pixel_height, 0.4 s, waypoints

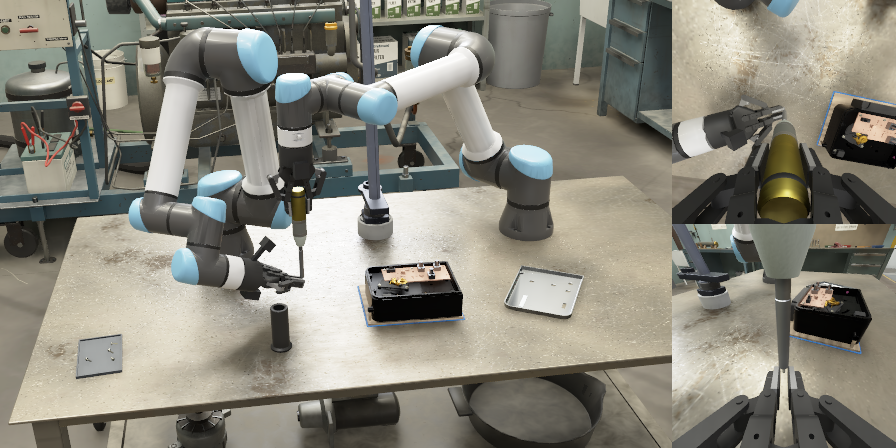R -125 972 1755, 82 39 43, 46 0 -89, 8. L -106 780 1767, 0 100 -1, 96 0 29, 36. Camera 1045, -1 43 90, 100 3 0

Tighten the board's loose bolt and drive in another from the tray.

R287280077500499500501 L305191295500500500491
